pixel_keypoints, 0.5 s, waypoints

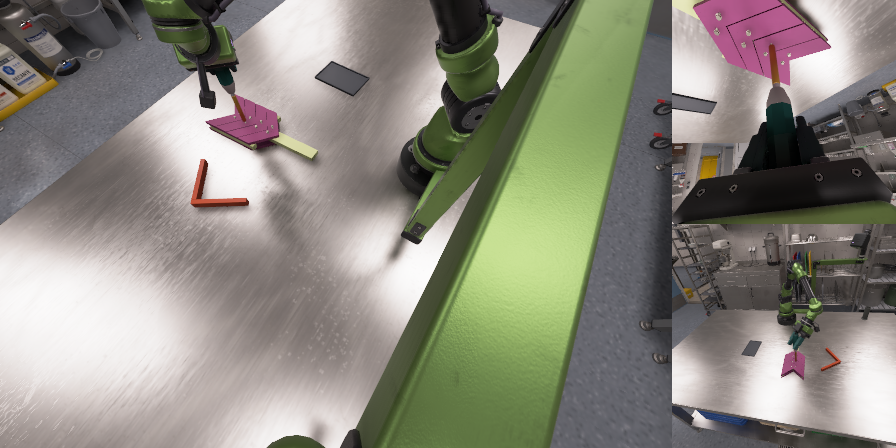R -252 -350 528, -16 -33 93, -97 21 -9, 35. Camera 1282, 0 -40 -92

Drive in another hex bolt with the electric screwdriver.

R368237513392265508382267513
